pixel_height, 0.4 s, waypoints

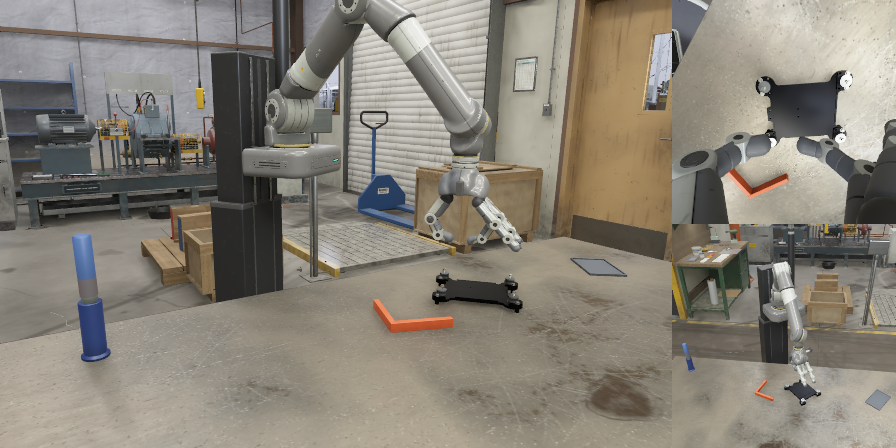R 294 296 1115, 0 100 1, 92 0 -38, 30, tips 0 -28 158, 30 125 157, 0 26 160, -30 125 157. Base. Camera 426, 0 22 98, 100 0 0

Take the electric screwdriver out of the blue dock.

R460241129500498500501t500500500i500500501m500500500r500500500 B517498366
